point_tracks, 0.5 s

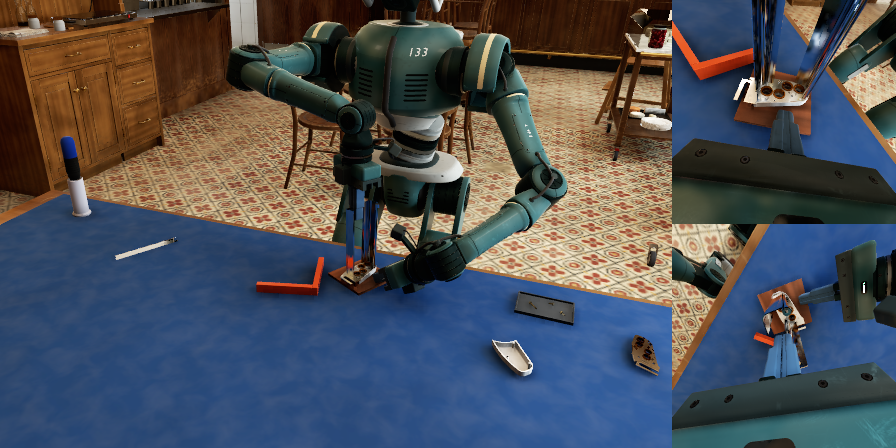R 44 -23 1204, 1 91 42, 54 35 -77, 0. L 96 116 1233, -53 22 82, 77 -27 57, 0. Base. Camera 670, 1 -90 -44
0: (355.6, 158.7, 1.153)
1: (352.8, 210.6, 1.212)
2: (358.1, 213.8, 1.196)
10: (414.1, 267.5, 1.134)
11: (382.0, 274.4, 1.238)
12: (375.4, 277.3, 1.227)
base: (0.000, 0.000, 0.000)

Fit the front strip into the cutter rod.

0: (356.1, 159.6, 1.152)
1: (352.0, 210.7, 1.214)
2: (359.8, 215.5, 1.191)
10: (414.5, 269.1, 1.136)
11: (382.8, 276.3, 1.241)
12: (376.1, 279.3, 1.229)
